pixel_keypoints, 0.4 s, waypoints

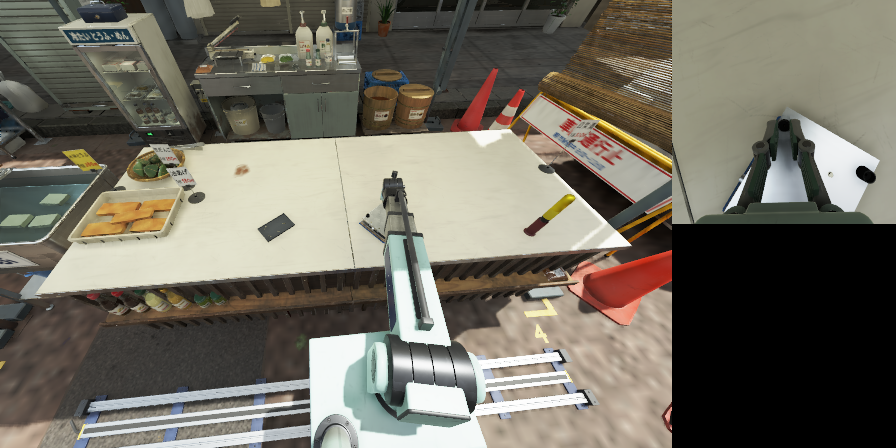R 247 -116 1084, 13 11 98, 97 21 -15, 15. Base. Head -5 52. Camera 852, 0 -61 -79

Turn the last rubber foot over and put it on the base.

R552454502544462503554465501 B500500500
